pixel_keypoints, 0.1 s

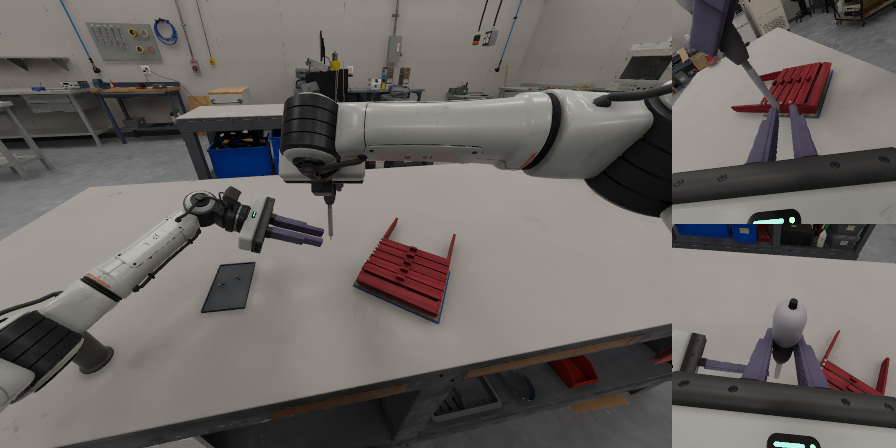R -14 -86 496, 5 4 100, 100 1 -5, 29. L -44 31 541, 94 25 23, -4 77 -64, 18. Base. Camera 458, 0 -82 -57

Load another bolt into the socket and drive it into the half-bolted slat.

R514412504494443489511441508 L440493431488526470491505457 B500500500
